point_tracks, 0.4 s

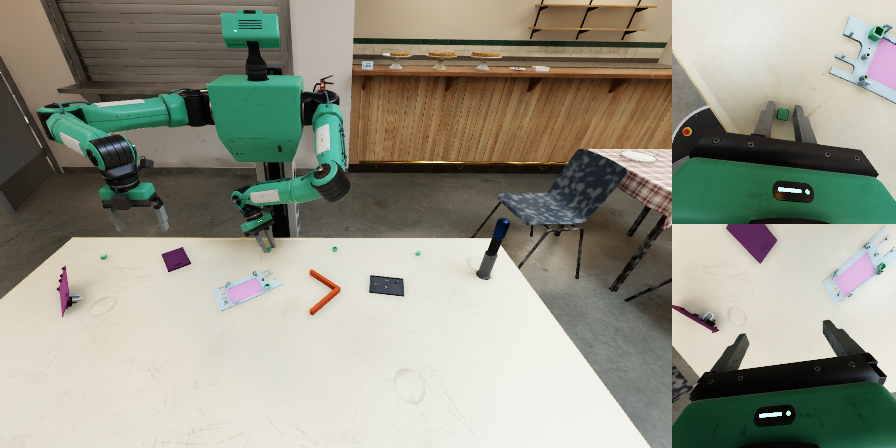R -526 5 829, -1 83 56, 100 0 2, 110. L -255 88 1162, 38 90 21, -65 42 -63, 28. Base. Camera 1510, 1 -83 -56
0: (124.8, 185.3, 0.761)
1: (117.1, 224.8, 0.828)
2: (165.5, 225.0, 0.830)
10: (254.2, 217.7, 1.137)
11: (262.9, 249.2, 1.147)
12: (272.9, 243.3, 1.177)
base: (0.000, 0.000, 0.000)

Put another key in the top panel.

10: (254.1, 217.7, 1.137)
11: (265.8, 247.4, 1.156)
12: (270.0, 245.0, 1.168)
